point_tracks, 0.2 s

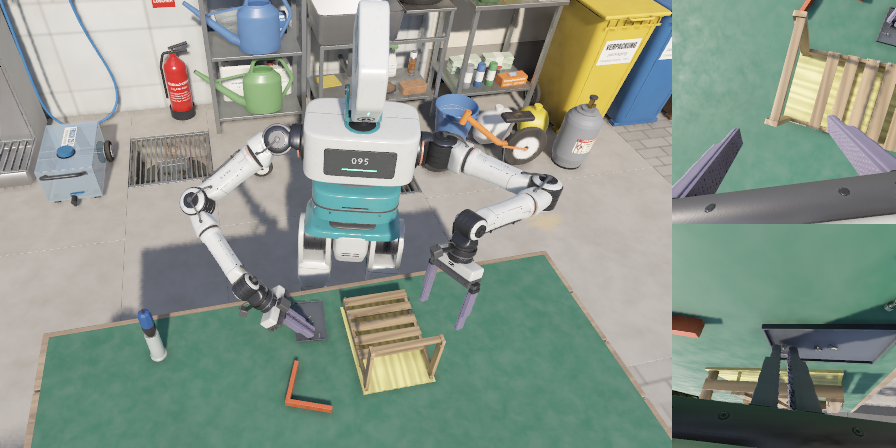R -83 330 1602, 68 58 45, 13 -70 70, 10. L 277 226 1366, -17 87 47, -59 -47 66, 116. Base. Camera 1395, 4 -70 -71
0: (279.8, 310.7, 1.548)
1: (307.4, 334.4, 1.592)
2: (309.0, 326.2, 1.613)
10: (453.3, 271.4, 1.310)
11: (422.5, 294.4, 1.411)
12: (459.7, 324.5, 1.321)
base: (0.000, 0.000, 0.000)

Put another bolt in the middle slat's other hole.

0: (280.3, 311.1, 1.550)
1: (307.7, 334.9, 1.594)
2: (309.4, 326.6, 1.615)
10: (453.3, 271.4, 1.310)
11: (422.5, 294.4, 1.411)
12: (459.8, 324.6, 1.321)
